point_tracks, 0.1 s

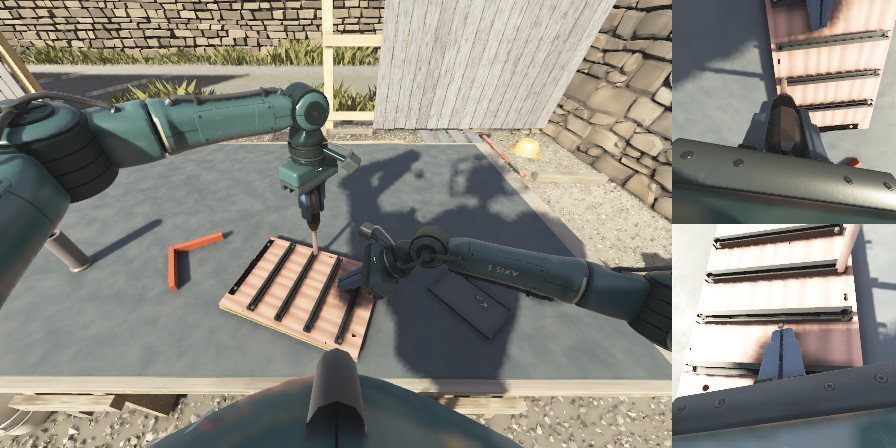R 18 132 558, -70 44 55, 15 -67 72, 2. L -49 -31 537, 0 74 68, -64 52 -57, 30. Base. Head 0 43. Camera 509, 0 -73 -68
0: (387.5, 263.2, 0.491)
1: (342.5, 286.5, 0.550)
2: (343.7, 278.2, 0.566)
10: (308.1, 157.4, 0.455)
11: (303.9, 214.6, 0.522)
12: (319.9, 203.1, 0.551)
base: (0.000, 0.000, 0.000)
head: (0.002, 0.749)

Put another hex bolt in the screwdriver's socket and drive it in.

0: (386.8, 264.3, 0.494)
1: (342.5, 287.4, 0.554)
2: (343.6, 279.8, 0.569)
10: (308.0, 159.5, 0.458)
11: (308.9, 212.5, 0.534)
12: (315.4, 208.0, 0.545)
head: (0.000, 0.749)
